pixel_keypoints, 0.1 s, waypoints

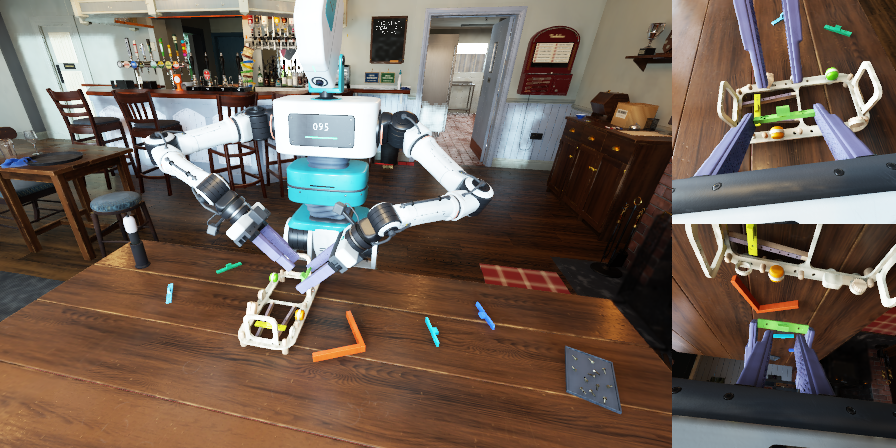R -115 95 819, 70 69 20, 19 -44 88, 31. L -73 136 827, -70 57 43, 19 -44 88, 85. Base. Camera 644, 1 -89 -45

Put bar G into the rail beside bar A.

R424512504455567504461551504 L505540501476562495466593506 B500500500
